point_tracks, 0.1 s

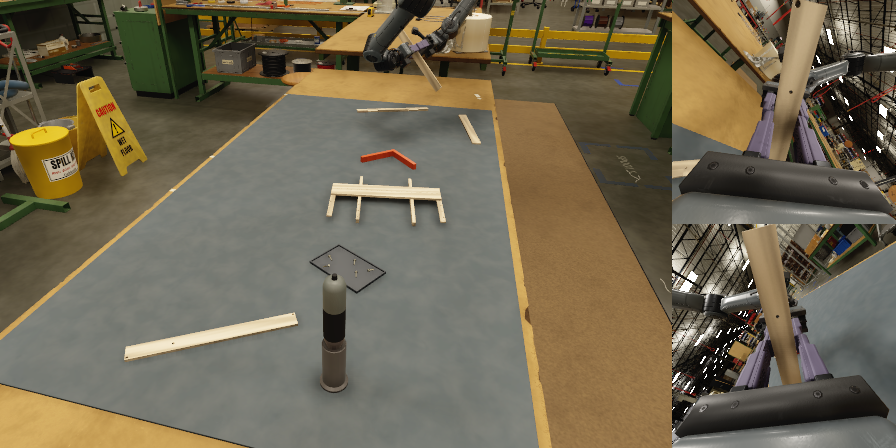R 315 -696 1780, -58 44 -68, -58 37 73, 41. L 301 -685 1764, 59 -43 69, 58 -37 -73, 30. Base. Camera 626, 1 -84 -54
0: (426.7, 44.6, 1.862)
1: (418.9, 44.4, 1.758)
2: (408.2, 54.3, 1.803)
10: (395.9, 56.0, 1.682)
11: (415.2, 46.5, 1.746)
12: (406.3, 54.8, 1.783)
base: (0.000, 0.000, 0.000)

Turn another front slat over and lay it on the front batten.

0: (426.6, 44.5, 1.862)
1: (417.6, 45.5, 1.762)
2: (409.2, 53.3, 1.797)
10: (395.8, 55.9, 1.682)
11: (414.9, 46.7, 1.747)
12: (406.5, 54.6, 1.781)
